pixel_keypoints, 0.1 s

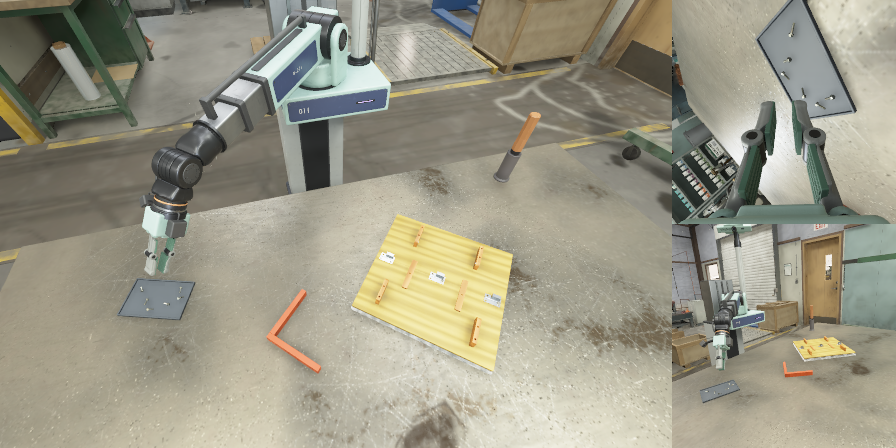R -397 94 674, -32 92 24, 51 -5 86, 15. Base. Camera 670, -1 -64 -77

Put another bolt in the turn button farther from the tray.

R327485487313560504331559491 B500500500
